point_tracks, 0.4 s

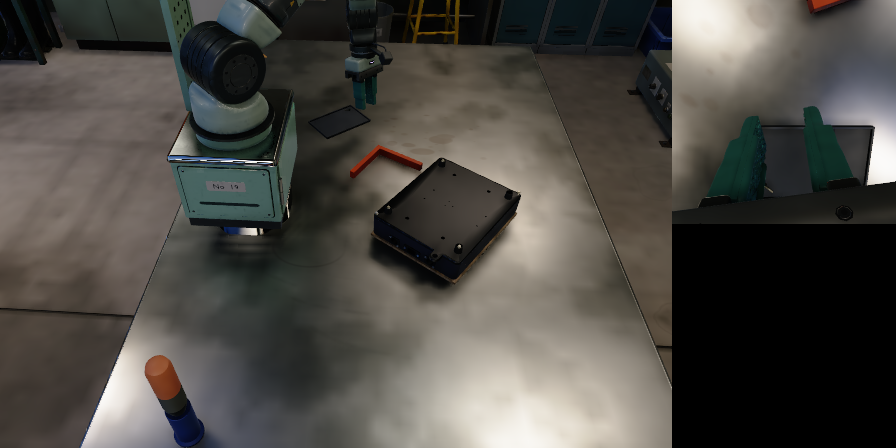R 79 -324 1374, 7 83 55, -69 44 -58, 32. Camera 831, -1 -71 -71
0: (362.8, 55.1, 1.307)
1: (371.1, 97.8, 1.389)
2: (358.3, 103.8, 1.359)

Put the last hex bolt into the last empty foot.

0: (353.3, 52.7, 1.333)
1: (363.3, 91.9, 1.422)
2: (355.3, 100.3, 1.388)
